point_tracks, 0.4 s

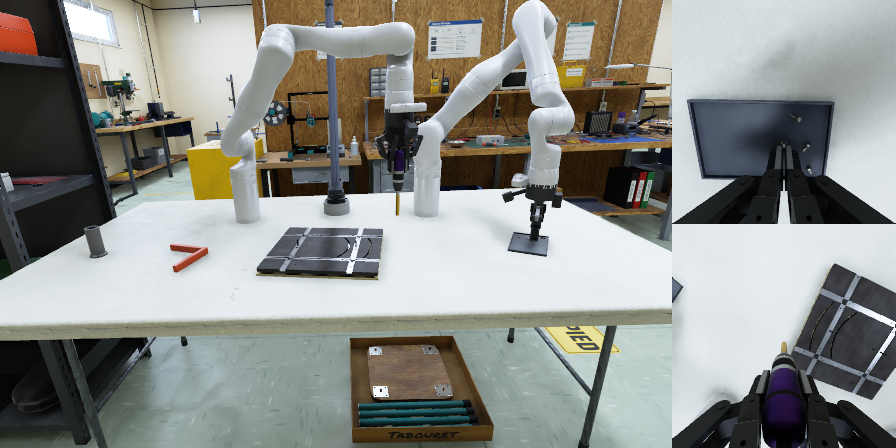R 171 -163 1017, 4 94 33, -97 11 -20, 31. L 574 24 1071, 4 94 33, 48 -31 82, 2. Camera 430, -4 -94 -33
0: (397.9, 118.0, 0.978)
1: (405.9, 162.7, 1.022)
2: (388.5, 164.1, 1.012)
10: (539.6, 190.8, 1.031)
11: (534.0, 230.0, 1.080)
12: (533.7, 232.5, 1.062)

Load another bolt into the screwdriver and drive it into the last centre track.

0: (397.9, 117.7, 0.978)
1: (404.3, 162.5, 1.021)
2: (390.2, 163.7, 1.013)
10: (532.5, 174.4, 1.016)
11: (523.0, 215.0, 1.064)
12: (522.8, 216.8, 1.047)
